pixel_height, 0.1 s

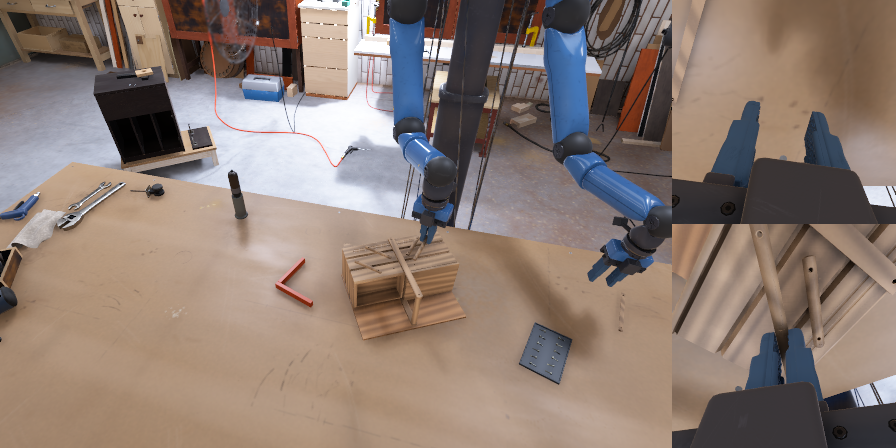R 248 786 825, -1 100 1, -86 -1 51, 9. L 704 835 712, -16 98 10, -96 -18 21, 40. Base. Camera 948, -1 67 75, 100 1 0

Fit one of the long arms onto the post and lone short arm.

R426236161500500500498 L615281096496501483500 B500500500
